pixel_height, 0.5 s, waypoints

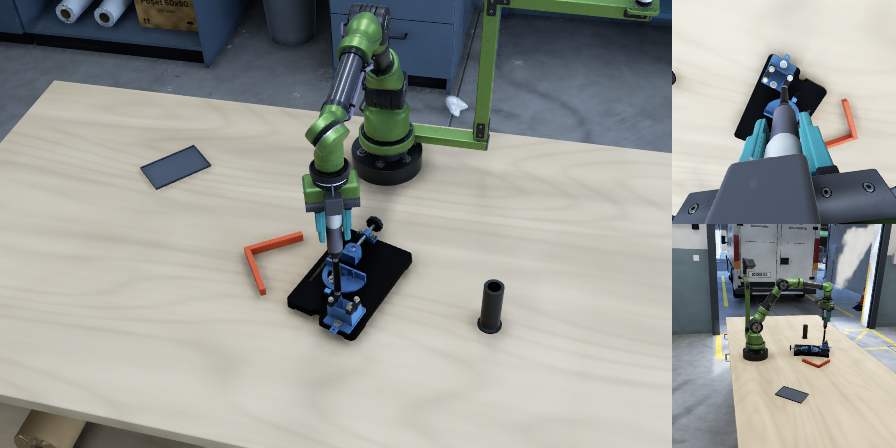R -57 1046 1050, 0 100 -4, -99 -1 -11, 34. Camera 1287, -4 70 71, 100 5 0

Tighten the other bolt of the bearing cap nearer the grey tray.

R326229272500502499466
